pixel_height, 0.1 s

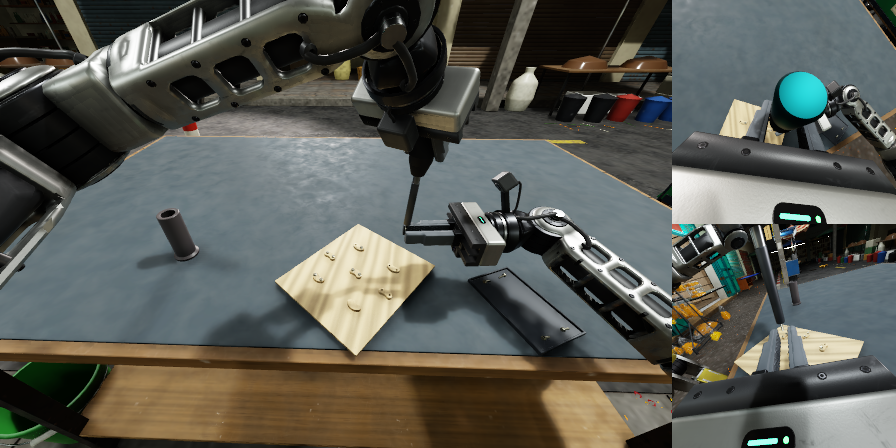R 126 269 329, -100 6 5, 5 0 100, 12. L 120 125 335, 44 71 56, 79 0 -61, 35. Base. Camera 380, 0 61 80, 100 0 0

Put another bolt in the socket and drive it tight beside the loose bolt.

R411232111 L427136268500500500465 B500500500
